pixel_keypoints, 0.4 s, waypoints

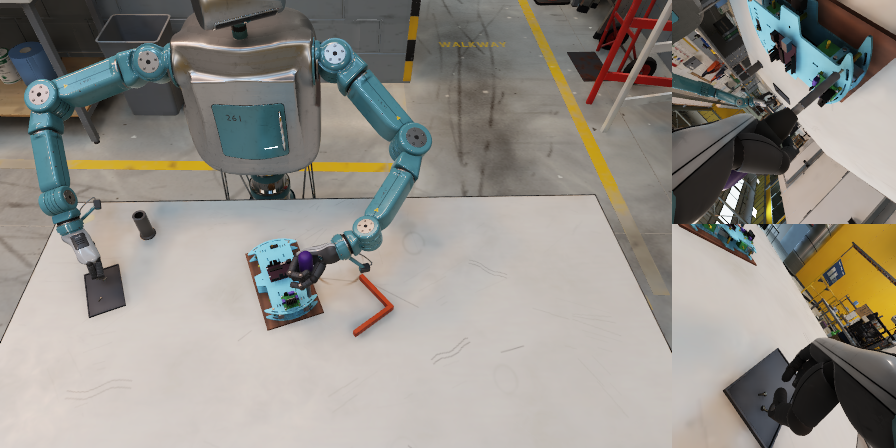R -655 137 1332, -3 73 68, 58 57 -58, 5, tips 17 33 107, 18 61 108, 6 43 74. L -101 153 1138, -47 77 -42, 85 28 -44, 0, tips 36 -65 102, 20 -35 71, 5 -34 70. Base. Camera 1148, -1 -64 -77

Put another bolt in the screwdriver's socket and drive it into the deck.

R250527500262569498265575502t500500500i500500500m500500500 L481537499460599499453595499t497495497i503489483m499491486
